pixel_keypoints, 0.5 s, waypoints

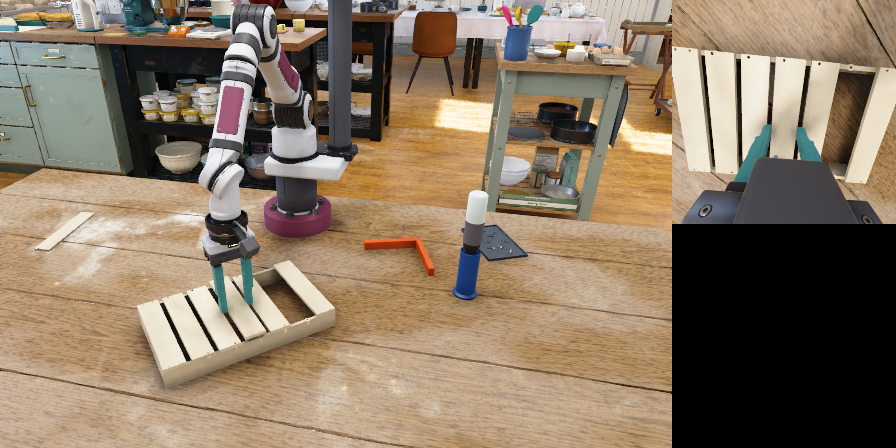R -181 139 930, 0 88 47, 86 -24 44, 36. Camera 1376, 0 -88 -47

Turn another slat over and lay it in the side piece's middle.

R393530503387620505412608500
